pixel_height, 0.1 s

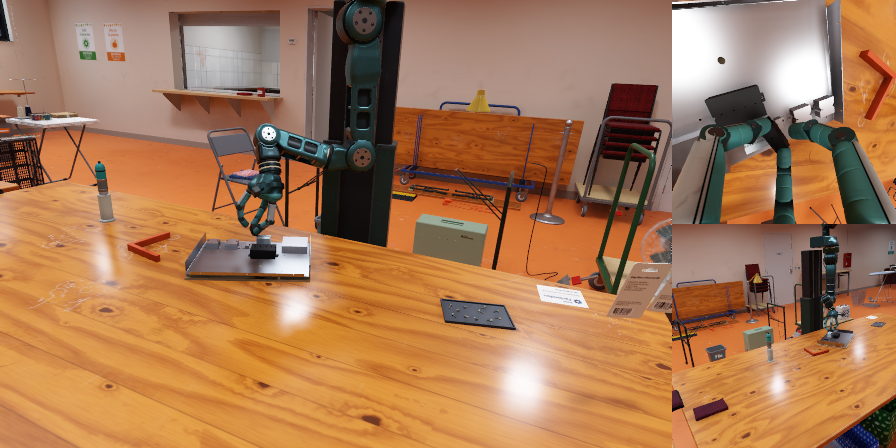R -217 404 1093, -37 93 -3, -71 -26 65, 27, tips 0 -26 152, 13 8 148, -21 12 151. Base. Camera 494, 2 34 94, 100 -5 0

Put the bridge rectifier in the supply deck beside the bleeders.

R246223090493532488485t500507498i500500500m511496496 B500500500
